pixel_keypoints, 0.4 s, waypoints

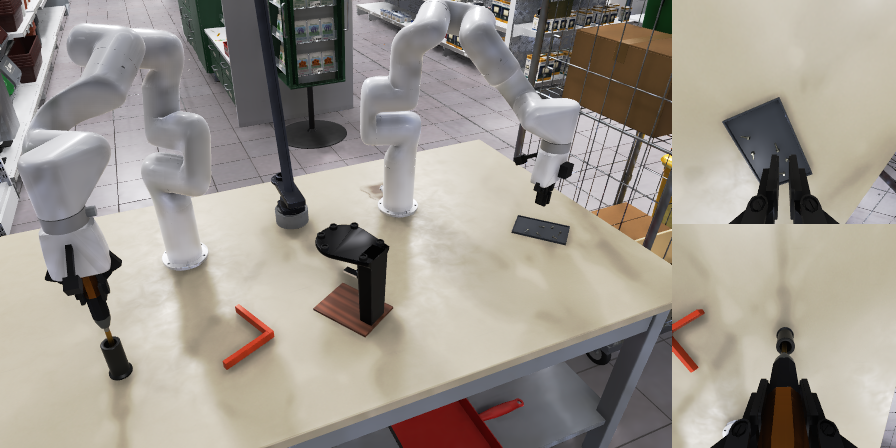R -464 123 968, 3 83 55, -95 19 -24, 30. L 596 -80 1465, 2 83 55, 76 -37 53, 10. Camera 856, -3 -83 -55

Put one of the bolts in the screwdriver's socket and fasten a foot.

R233469464265548465241555467 L715407500705458505708468494
